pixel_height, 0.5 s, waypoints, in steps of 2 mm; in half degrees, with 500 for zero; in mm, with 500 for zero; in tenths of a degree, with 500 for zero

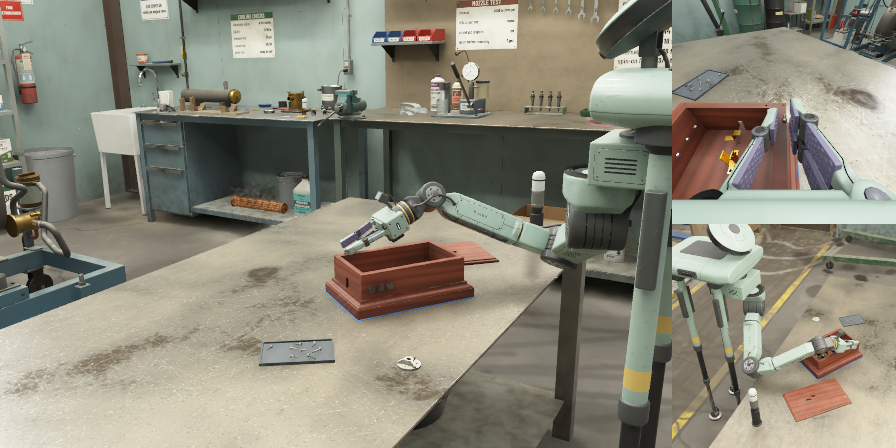R 22 485 1522, -84 41 -35, -38 0 92, 14. Base. Camera 1359, -1 27 96, 100 3 0

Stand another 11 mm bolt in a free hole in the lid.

R350246437500500500486
